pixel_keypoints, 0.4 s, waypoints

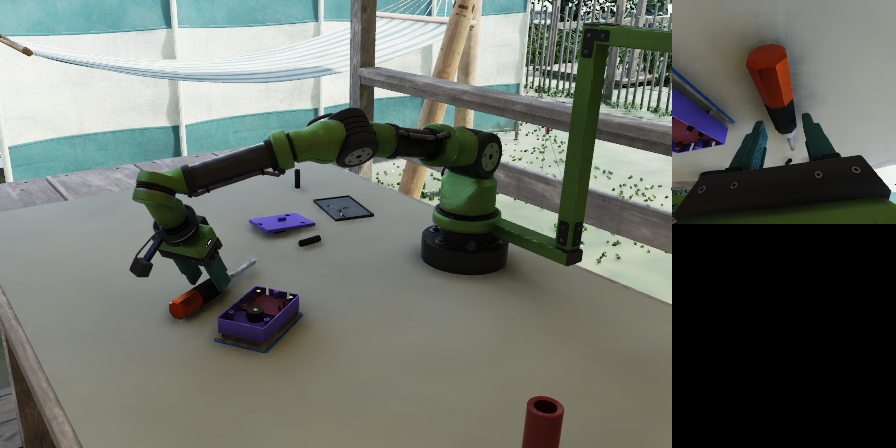R -220 93 1188, 23 66 72, -89 -16 43, 50. Camera 548, 1 -94 -35

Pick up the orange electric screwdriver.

R346529506389601505356588505
